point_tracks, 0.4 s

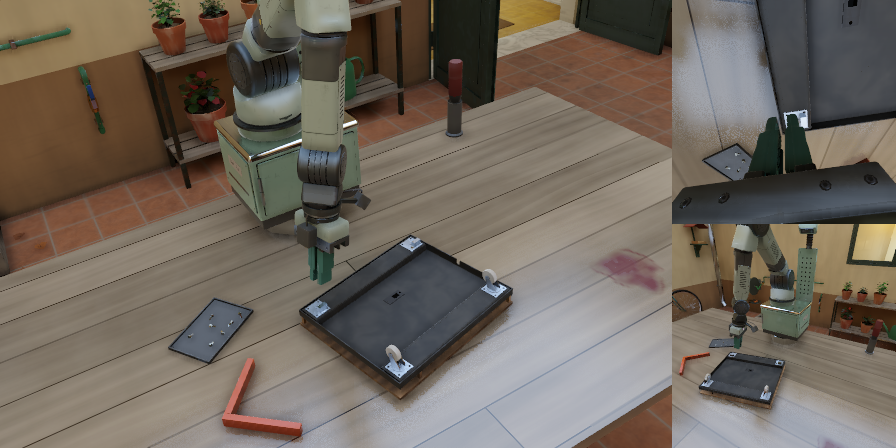R -28 94 1200, -2 88 47, 70 35 -63, 10. Camera 869, -9 -81 -58
0: (320.6, 216.0, 1.144)
1: (314.3, 270.2, 1.209)
2: (325.3, 276.6, 1.190)

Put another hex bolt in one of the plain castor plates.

0: (279.1, 224.7, 1.152)
1: (264.0, 281.7, 1.200)
2: (274.6, 288.3, 1.182)
